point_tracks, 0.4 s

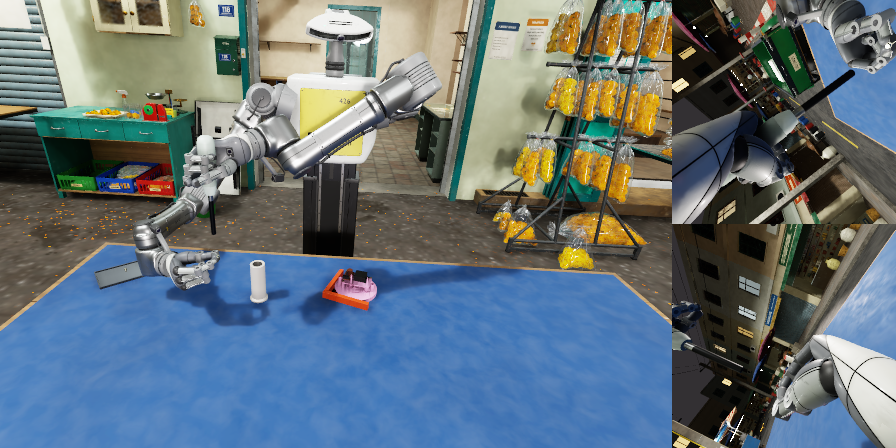R -270 82 845, 98 -22 -5, 6 44 -89, 0, tips 19 45 122, 20 56 123, 7 49 68, -11 47 60. L -261 -81 694, -12 52 -85, 99 -1 -15, 0, tips 19 -52 133, 17 -65 134, 7 -41 78, -10 -37 74. Base. Camera 628, 5 -90 -43
0: (167.1, 270.0, 0.850)
1: (218.1, 256.7, 0.854)
2: (216.0, 261.3, 0.836)
3: (0.019, 0.045, 0.122)
4: (0.020, 0.056, 0.123)
5: (0.007, 0.049, 0.068)
6: (-0.011, 0.047, 0.060)
10: (220.8, 156.8, 0.796)
11: (201.2, 179.9, 0.693)
12: (191.3, 180.2, 0.696)
13: (0.019, -0.052, 0.133)
14: (0.017, -0.065, 0.134)
15: (0.007, -0.041, 0.078)
16: (-0.010, -0.037, 0.074)
base: (0.000, 0.000, 0.000)

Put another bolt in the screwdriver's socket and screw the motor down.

0: (170.0, 270.7, 0.863)
1: (218.3, 257.5, 0.854)
2: (215.3, 261.9, 0.835)
3: (0.019, 0.050, 0.120)
4: (0.020, 0.053, 0.121)
5: (0.007, 0.048, 0.068)
6: (-0.011, 0.046, 0.061)
10: (221.6, 171.4, 0.813)
11: (206.7, 196.4, 0.710)
12: (196.5, 197.0, 0.712)
13: (0.019, -0.053, 0.132)
14: (0.017, -0.064, 0.133)
15: (0.007, -0.043, 0.075)
16: (-0.010, -0.041, 0.067)
